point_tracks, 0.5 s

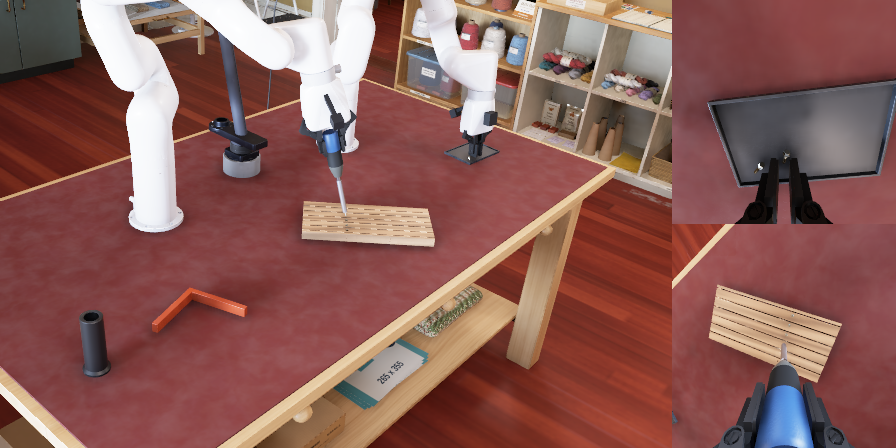R -10 -185 1700, 18 86 48, -94 30 -18, 35. L 411 -225 2189, -1 90 43, 80 -25 55, 10. Camera 915, 8 -86 -51
0: (320.8, 92.3, 1.642)
1: (342.0, 138.6, 1.705)
2: (319.4, 145.2, 1.695)
10: (478.7, 106.9, 2.137)
11: (478.3, 145.4, 2.197)
12: (471.2, 147.4, 2.180)

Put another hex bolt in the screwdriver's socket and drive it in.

0: (333.6, 89.7, 1.643)
1: (342.2, 139.4, 1.703)
2: (333.5, 141.1, 1.698)
10: (478.4, 108.9, 2.140)
11: (477.9, 147.4, 2.200)
12: (470.9, 149.4, 2.184)
